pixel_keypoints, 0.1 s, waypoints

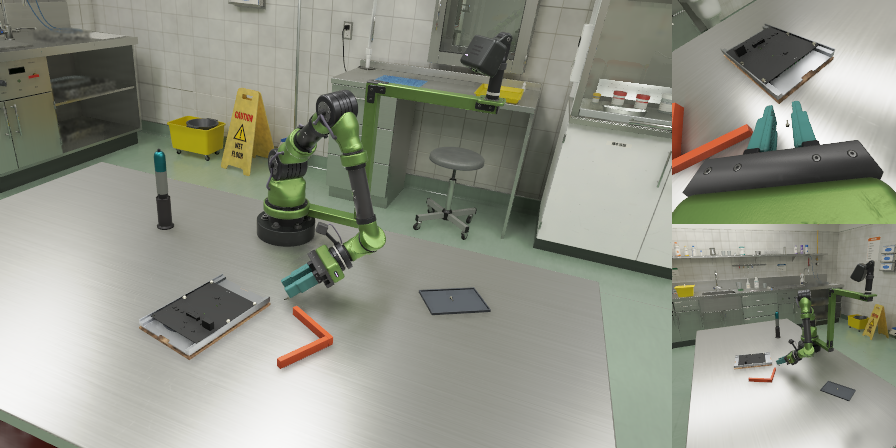R -108 146 1191, -86 50 -7, -33 -44 84, 24. Camera 703, 7 -89 -44

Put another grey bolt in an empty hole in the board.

R497561505455606510452594503
